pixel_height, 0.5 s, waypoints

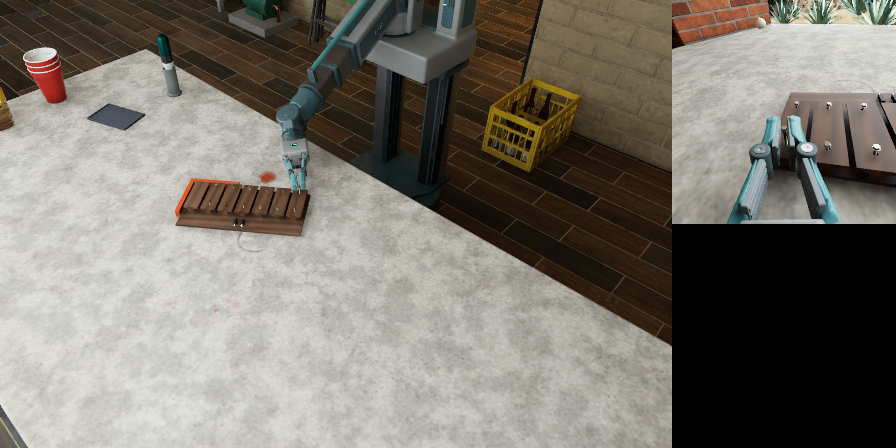R -98 886 1110, 12 17 -98, -99 9 -11, 6. Base. Camera 936, 0 68 73, 100 0 0

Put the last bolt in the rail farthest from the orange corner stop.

R298184041500500500494
